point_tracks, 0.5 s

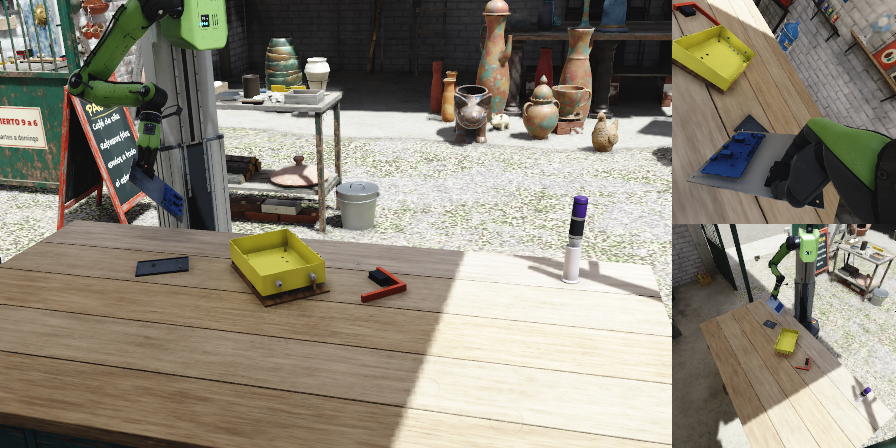R -557 -164 2069, -20 89 41, 17 44 -88, 14, tips 15 27 123, 15 67 126, 7 45 63, -10 43 56. Base. Camera 1590, -3 -93 -37
0: (152.7, 130.5, 2.020)
1: (149.6, 166.2, 2.084)
2: (148.8, 170.4, 2.054)
3: (0.015, 0.027, 0.123)
4: (0.015, 0.067, 0.126)
5: (0.007, 0.045, 0.063)
6: (-0.010, 0.043, 0.056)
base: (0.000, 0.000, 0.000)

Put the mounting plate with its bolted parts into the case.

0: (155.2, 129.5, 2.017)
1: (152.0, 166.3, 2.075)
2: (151.7, 168.8, 2.057)
3: (0.020, 0.063, 0.107)
4: (0.023, 0.026, 0.105)
5: (0.007, 0.044, 0.063)
base: (0.000, 0.000, 0.027)
